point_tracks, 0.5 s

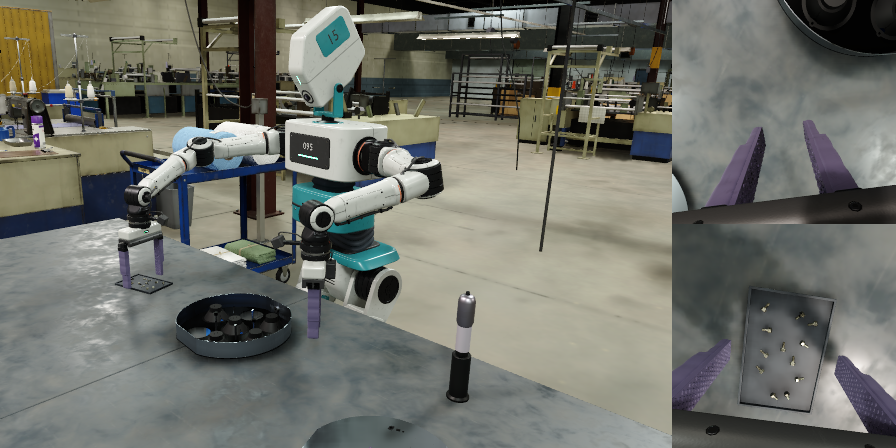R -595 165 1679, -3 96 27, -45 23 -86, 120. L -50 232 1220, -3 97 26, 3 -26 97, 45. Base. Camera 1409, 3 -96 -27
0: (140.1, 239.4, 1.647)
1: (159.4, 269.6, 1.739)
2: (125.0, 283.7, 1.618)
10: (314.1, 276.0, 1.189)
11: (314.0, 320.0, 1.252)
12: (312.0, 332.7, 1.189)
base: (0.000, 0.000, 0.000)

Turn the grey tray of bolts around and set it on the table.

0: (140.6, 243.3, 1.651)
1: (155.7, 275.0, 1.728)
2: (130.0, 285.7, 1.638)
